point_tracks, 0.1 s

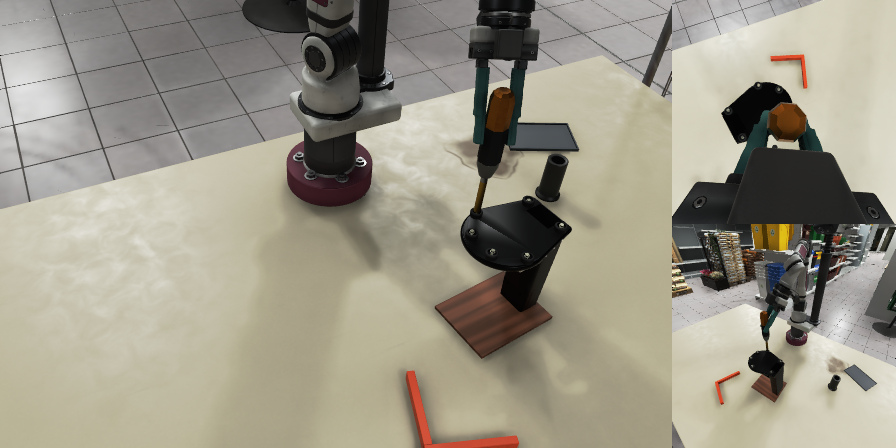R 211 -118 889, -4 97 23, -100 -4 1, 30. Camera 871, 2 -72 -69
0: (502.4, 41.0, 0.861)
1: (512.6, 135.2, 0.889)
2: (474.8, 133.7, 0.889)

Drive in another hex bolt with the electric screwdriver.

0: (501.7, 43.6, 0.863)
1: (500.7, 137.0, 0.891)
2: (485.6, 136.4, 0.891)
